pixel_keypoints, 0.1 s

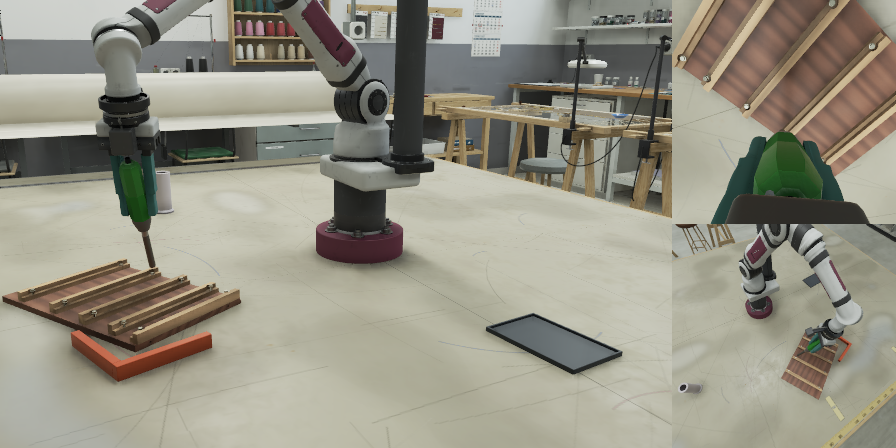R -301 -26 980, -1 90 44, -100 0 -2, 29. Camera 379, 0 -97 -26

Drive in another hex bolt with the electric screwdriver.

R303349486320464484307465485
